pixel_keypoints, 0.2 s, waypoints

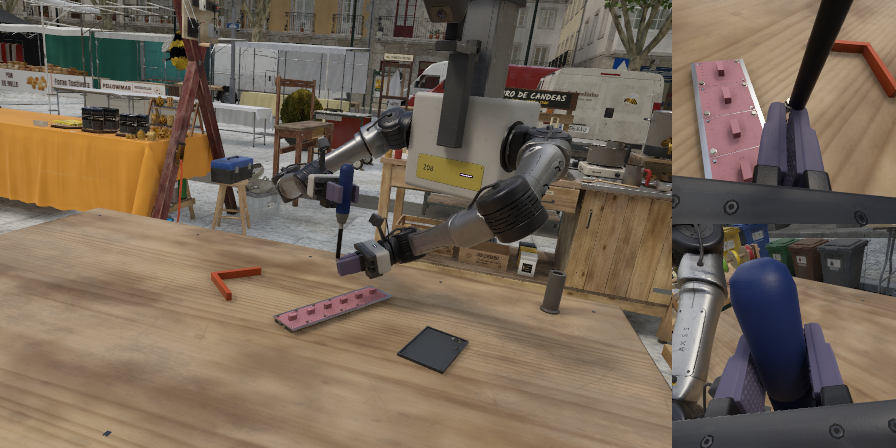R 23 -68 1061, 49 27 -83, -87 6 -50, 31. L 16 100 1116, -93 26 -25, -32 -29 90, 3. Base. Camera 501, 9 -96 -28

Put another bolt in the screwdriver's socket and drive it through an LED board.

R484440500513455493505455508 L551551504503558501507564496 B500500500
